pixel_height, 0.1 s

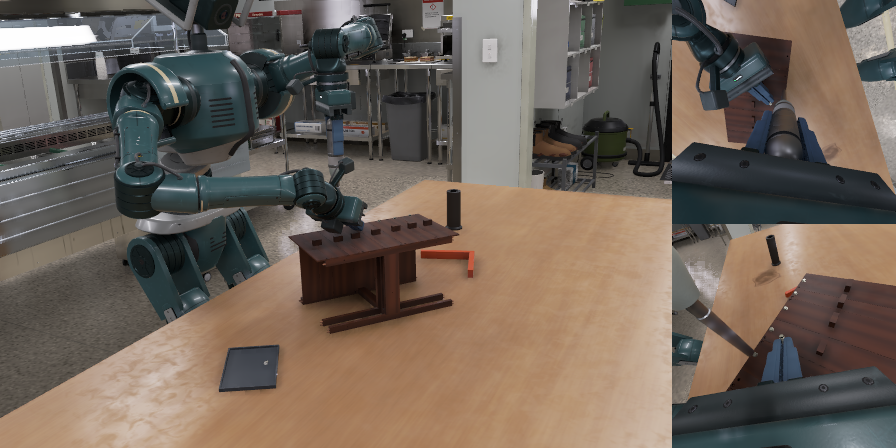R 21 425 1372, 42 57 70, 86 0 -51, 2. L -15 264 1402, 0 100 0, -27 1 96, 34. Base. Camera 595, -2 29 96, 100 5 0

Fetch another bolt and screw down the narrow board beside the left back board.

R356224168500500501498 L335140345500500500466 B500500500
